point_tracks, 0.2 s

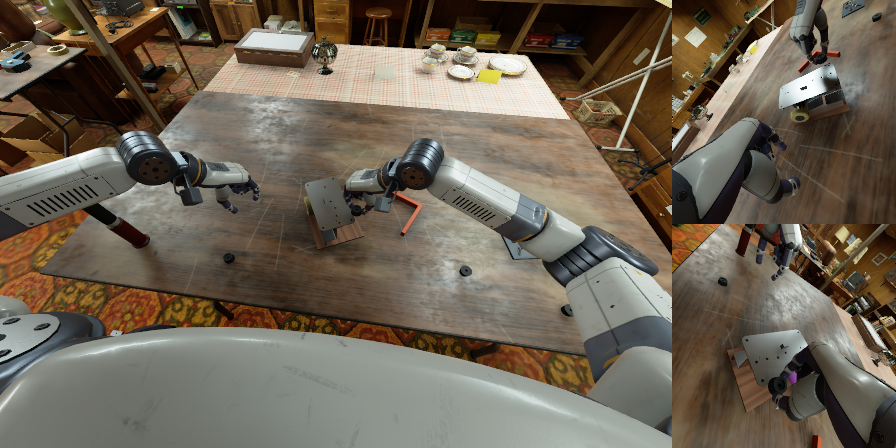R 58 -42 616, 0 54 84, -83 -47 30, 10, tips 14 30 124, 15 66 125, 6 45 63, -10 43 56, -22 42 51. L -232 -54 591, 0 54 84, -74 56 -36, 28, tips 15 -17 124, 15 -76 125, 6 -43 74, -10 -40 66, -21 -39 60. Base. Head 8 57. Camera 619, 0 -54 -84
0: (361.2, 174.5, 0.515)
1: (361.7, 209.5, 0.612)
2: (352.0, 204.4, 0.620)
3: (0.014, 0.030, 0.124)
4: (0.015, 0.066, 0.125)
5: (0.006, 0.045, 0.063)
6: (-0.010, 0.043, 0.056)
7: (-0.022, 0.042, 0.051)
10: (225.0, 166.2, 0.490)
11: (235.1, 206.6, 0.582)
12: (251.8, 196.7, 0.600)
13: (0.015, -0.017, 0.124)
14: (0.015, -0.076, 0.125)
15: (0.006, -0.043, 0.074)
16: (-0.010, -0.040, 0.066)
17: (-0.021, -0.039, 0.060)
base: (0.000, 0.000, 0.000)
head: (0.141, 0.995)

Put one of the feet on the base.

0: (361.3, 174.5, 0.515)
1: (360.2, 208.6, 0.613)
2: (353.6, 205.3, 0.619)
3: (0.015, 0.044, 0.120)
4: (0.018, 0.052, 0.121)
6: (-0.010, 0.042, 0.056)
7: (-0.021, 0.041, 0.051)
14: (0.016, -0.076, 0.125)
15: (0.006, -0.043, 0.075)
16: (-0.010, -0.040, 0.067)
17: (-0.021, -0.039, 0.059)
